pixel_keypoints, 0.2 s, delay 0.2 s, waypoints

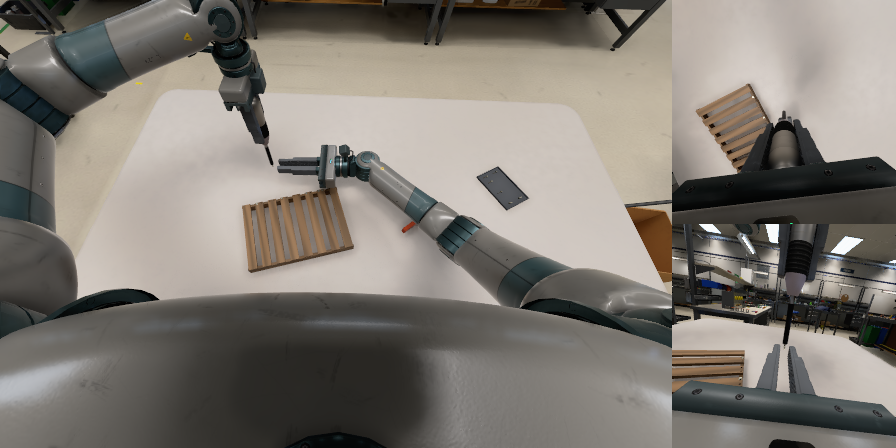R -165 -178 752, -100 -2 8, 6 -91 42, 15. L -195 -237 630, -1 42 91, 6 -91 42, 36. Base. Camera 708, 0 -42 -91

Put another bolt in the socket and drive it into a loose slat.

R516410473477420496479412500 L420317470435374465433383488 B500500500
